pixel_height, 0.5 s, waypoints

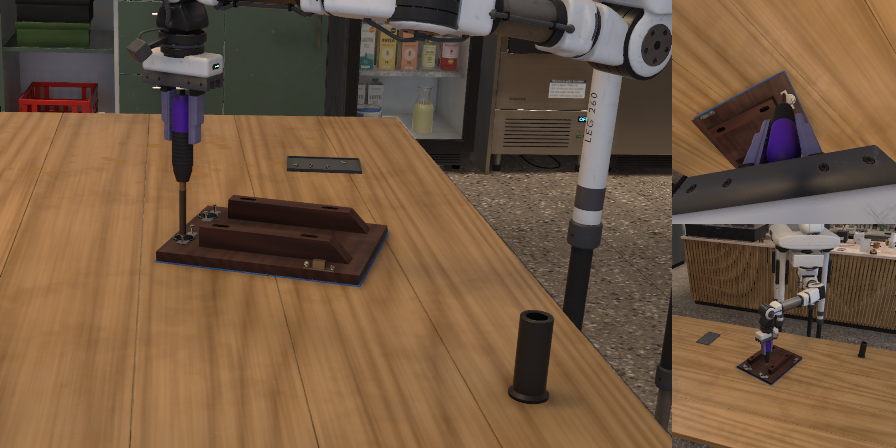R -209 402 1621, 0 100 0, -90 0 43, 31. Base. Camera 591, 1 31 95, 100 -5 0

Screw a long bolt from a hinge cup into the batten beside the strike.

R182132189501424500469
